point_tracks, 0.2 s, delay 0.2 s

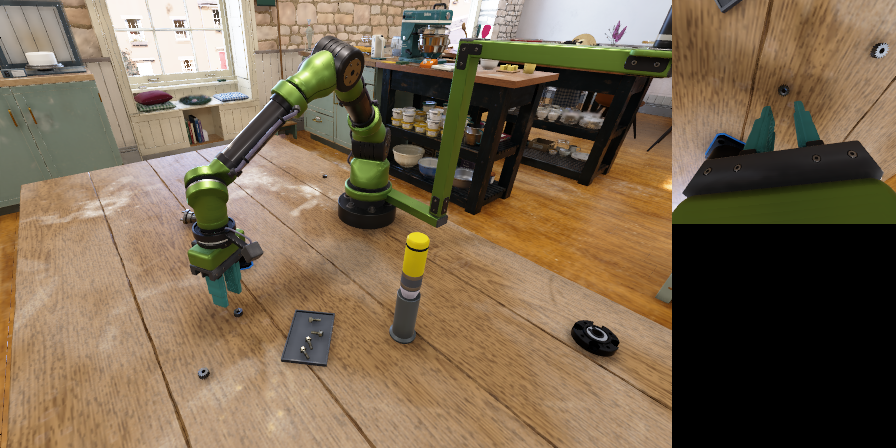R -207 132 639, -2 86 51, -38 47 -80, 30. Camera 494, 1 -85 -52
0: (215.9, 239.6, 0.577)
1: (234.5, 283.9, 0.658)
2: (217.7, 300.5, 0.619)

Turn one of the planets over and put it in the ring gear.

0: (217.2, 241.2, 0.577)
1: (237.3, 284.8, 0.659)
2: (222.1, 303.3, 0.616)
